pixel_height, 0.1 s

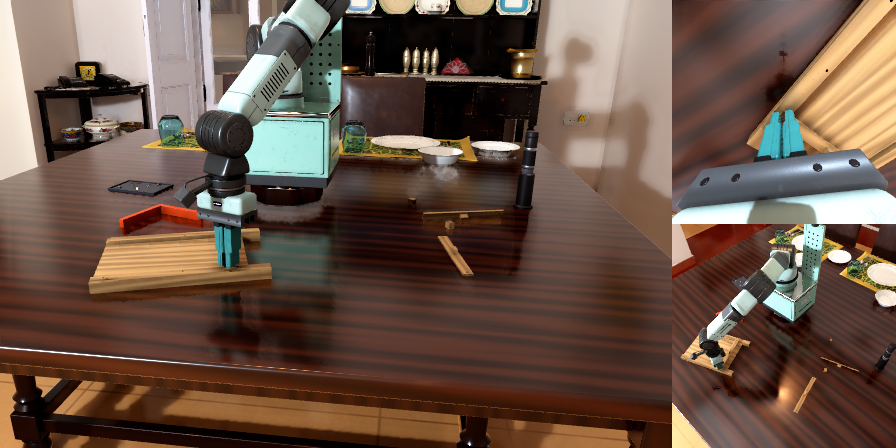R -187 389 927, -2 100 -1, -89 -1 45, 6. Camera 429, 0 33 94, 100 -1 0

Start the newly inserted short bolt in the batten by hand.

R228257040500500500514
